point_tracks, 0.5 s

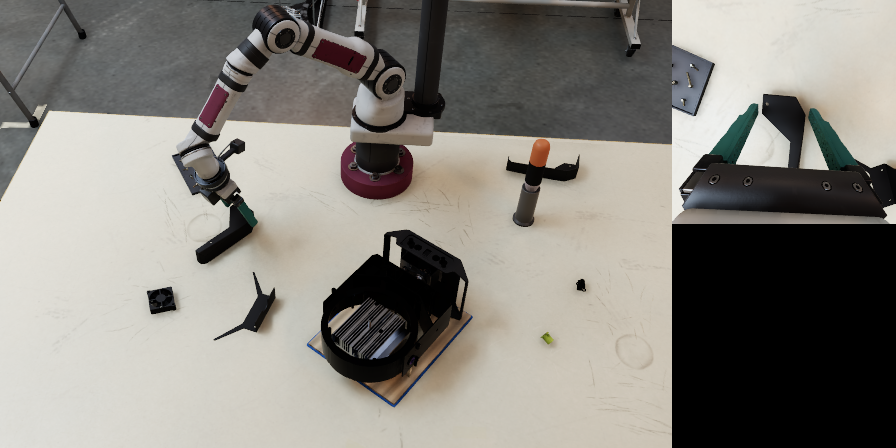R -212 -28 1696, 25 46 85, 71 51 -49, 75. Camera 1267, 0 -68 -73
0: (217.9, 182.4, 1.594)
1: (224.8, 199.5, 1.719)
2: (252.8, 221.2, 1.673)

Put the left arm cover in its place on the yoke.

0: (218.0, 182.6, 1.595)
1: (227.8, 202.0, 1.715)
2: (249.7, 219.0, 1.679)
